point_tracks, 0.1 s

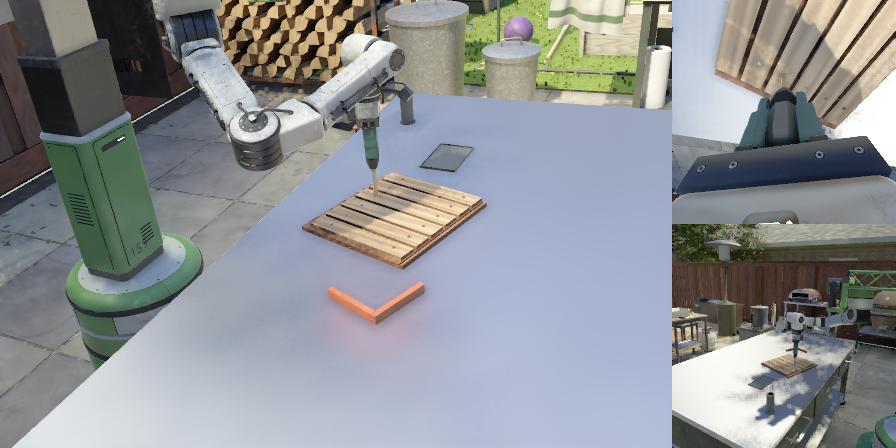R 82 -169 1598, 11 86 50, -7 51 -86, 31. Base. Camera 1559, -10 -86 -50
0: (366.1, 98.6, 1.539)
1: (371.1, 144.0, 1.620)
2: (370.5, 153.3, 1.577)
base: (0.000, 0.000, 0.000)

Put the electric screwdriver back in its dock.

0: (366.1, 95.6, 1.535)
1: (370.7, 144.0, 1.603)
2: (370.5, 147.6, 1.586)
